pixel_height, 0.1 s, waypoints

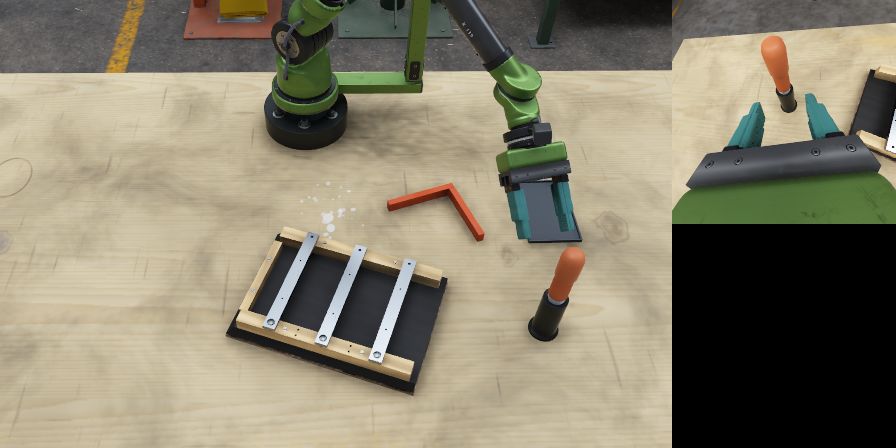R 316 817 679, 18 60 -78, -97 0 -23, 58. Camera 983, 0 77 64, 100 0 0

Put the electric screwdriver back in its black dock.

done
